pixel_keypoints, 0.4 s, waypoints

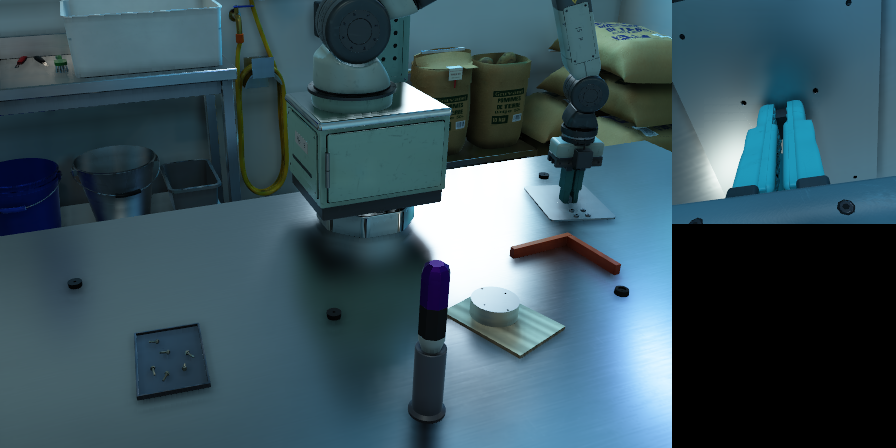R 484 -59 1429, 0 90 44, 100 -4 7, 8. Camera 1364, -1 -90 -44

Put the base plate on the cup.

R740366493726448493735448493
